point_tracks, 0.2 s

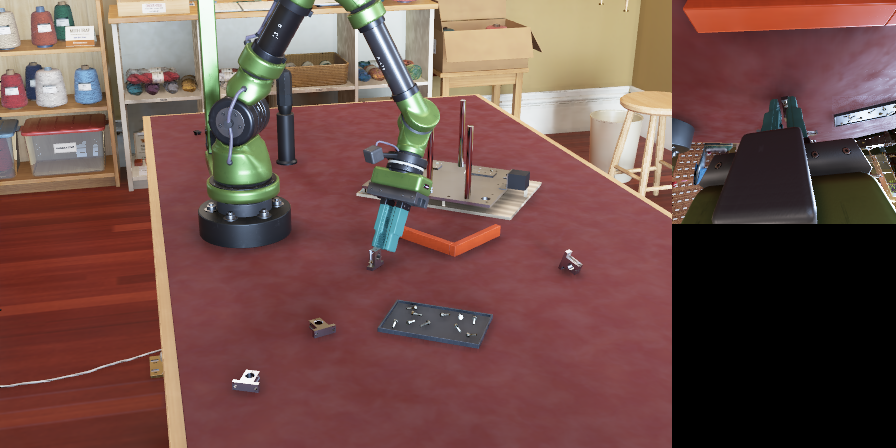R 83 32 1498, -26 96 -4, 82 20 -54, 12. Camera 617, -1 -93 -37
0: (402.5, 173.5, 1.503)
1: (376.0, 239.7, 1.507)
2: (392.0, 243.7, 1.490)

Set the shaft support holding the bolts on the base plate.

0: (404.1, 164.2, 1.498)
1: (374.2, 229.9, 1.507)
2: (396.3, 235.3, 1.479)
